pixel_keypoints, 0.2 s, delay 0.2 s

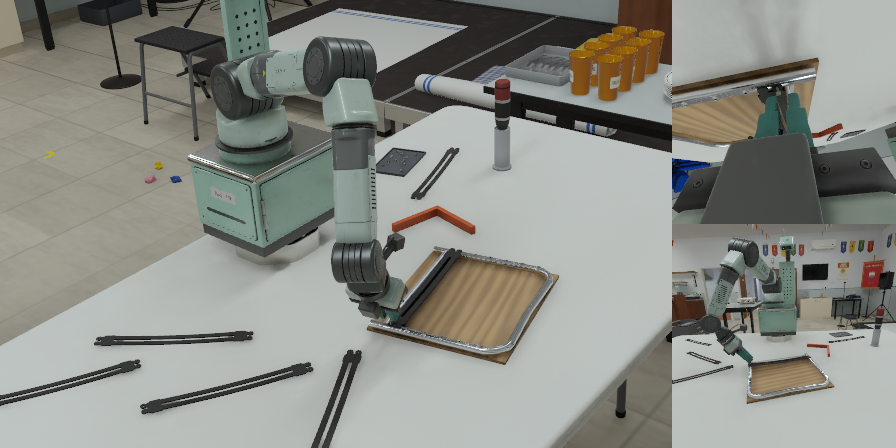R 99 161 1708, 28 45 85, -90 -19 40, 11. Camera 1006, -8 -88 -47

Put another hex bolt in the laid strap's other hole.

R548569511565611514548604512
